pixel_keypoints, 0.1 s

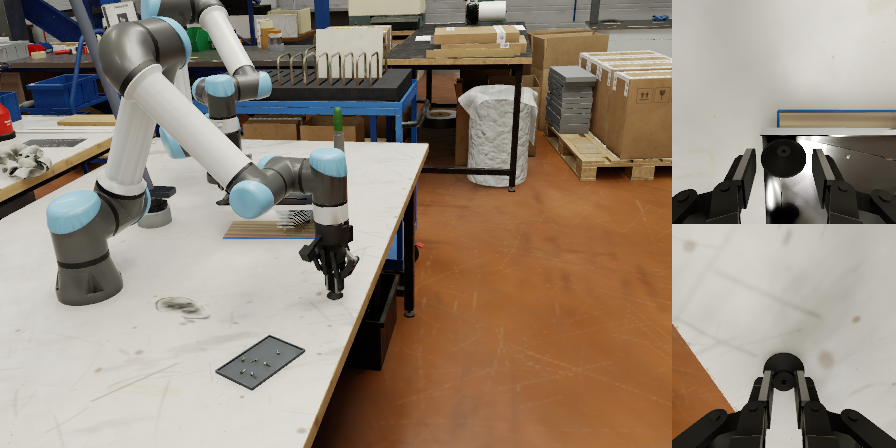R -3 126 1431, 4 92 38, -77 -21 60, 17. L -300 -119 1831, 5 93 38, 99 -1 -10, 46. Camera 703, -4 -92 -38

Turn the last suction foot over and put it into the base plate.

R492492493500567500489561497 L391366497407428495384429495
